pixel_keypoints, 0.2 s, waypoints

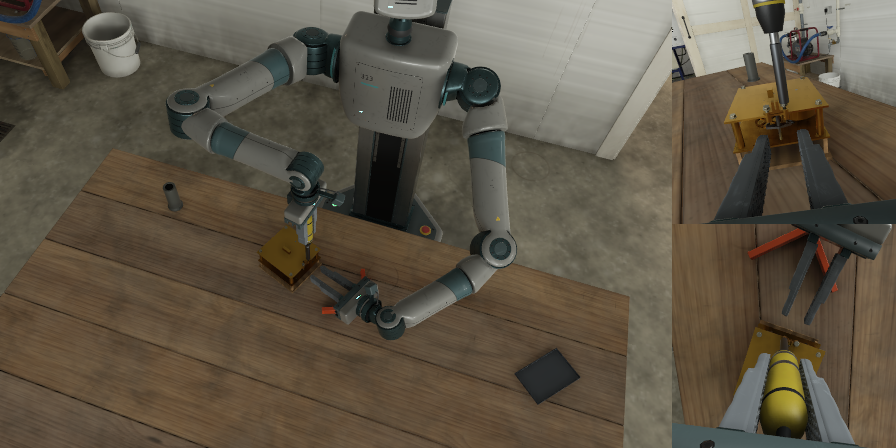R -77 27 1496, -2 57 82, -48 72 -51, 31. L -46 145 1599, -72 -43 55, 68 -60 43, 30. Base. Camera 1468, 2 -57 -82

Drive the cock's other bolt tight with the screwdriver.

R469475502472509497468518508 L514607500 B500500500
